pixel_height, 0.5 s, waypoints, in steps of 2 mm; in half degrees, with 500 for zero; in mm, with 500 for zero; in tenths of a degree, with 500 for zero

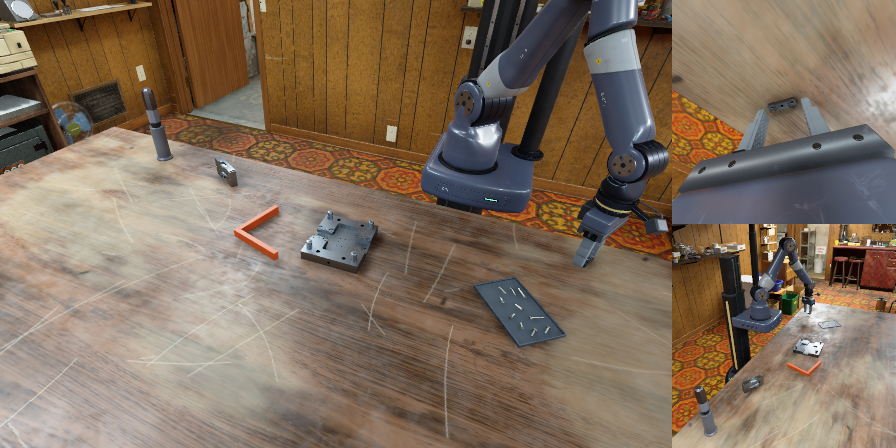R 546 538 622, 0 100 0, -80 0 -60, 49. Base. Camera 1318, 1 60 80, 100 -2 0

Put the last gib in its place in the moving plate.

R584256387500500500460
